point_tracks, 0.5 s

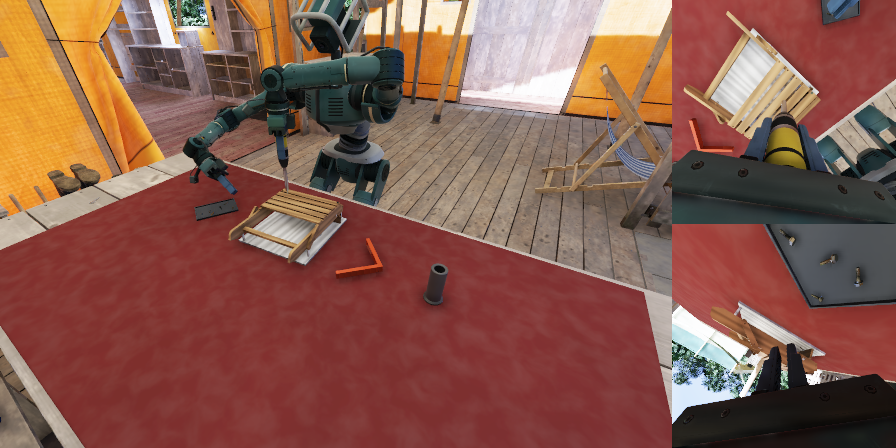R -371 -120 1078, 68 74 -3, 2 2 100, 10. L -164 -221 932, 1 82 57, 1 -57 82, 34. Base. Camera 598, -2 -82 -57
0: (209.3, 164.9, 1.082)
1: (230.0, 188.8, 1.063)
2: (233.1, 189.9, 1.093)
10: (277.3, 111.6, 0.863)
11: (283.2, 148.3, 0.954)
12: (280.6, 154.9, 0.910)
base: (0.000, 0.000, 0.000)

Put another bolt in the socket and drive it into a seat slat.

0: (202.6, 163.0, 1.058)
1: (222.6, 192.4, 1.076)
2: (219.5, 194.0, 1.099)
10: (315.1, 115.2, 0.831)
11: (317.1, 155.0, 0.908)
12: (317.7, 157.6, 0.892)
